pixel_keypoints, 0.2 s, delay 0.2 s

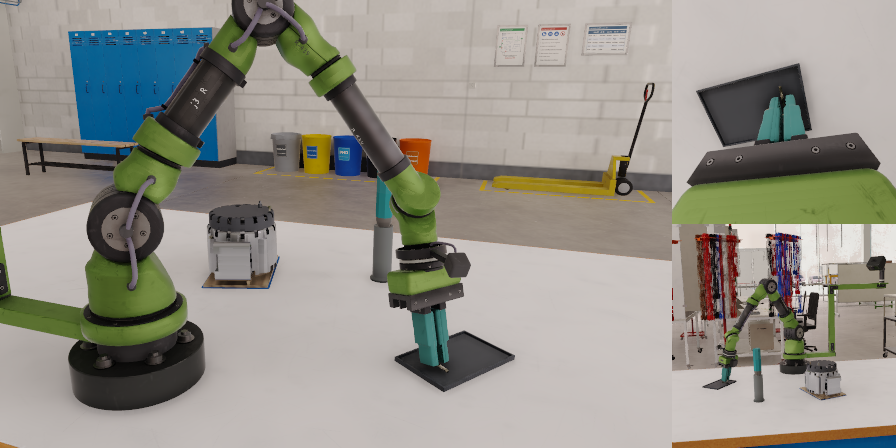R 136 181 717, 13 99 4, -85 13 -51, 8. Camera 383, 1 -97 -26

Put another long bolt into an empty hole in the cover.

R585570503601694500590700506
